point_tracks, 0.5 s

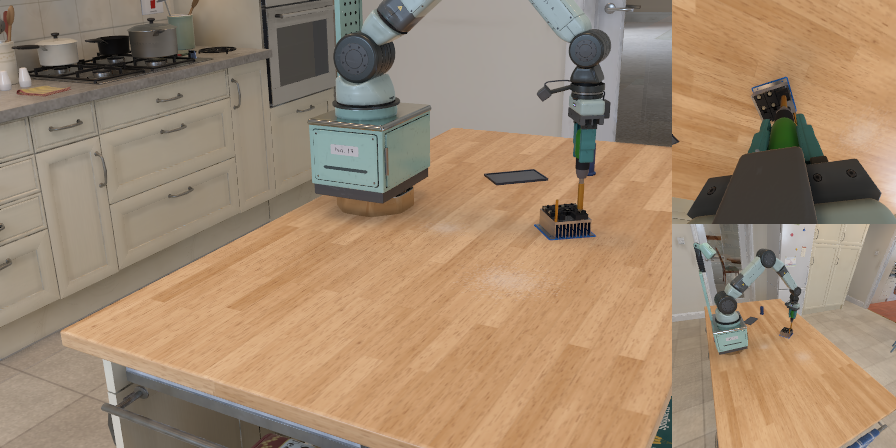R 530 -150 1697, 4 94 34, -1 34 -94, 35. Camera 642, -4 -94 -34
0: (585.8, 97.4, 1.656)
1: (578.6, 149.8, 1.722)
2: (586.0, 156.3, 1.671)

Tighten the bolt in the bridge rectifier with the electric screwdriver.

0: (585.0, 101.8, 1.660)
1: (578.4, 154.5, 1.722)
2: (584.4, 160.0, 1.680)
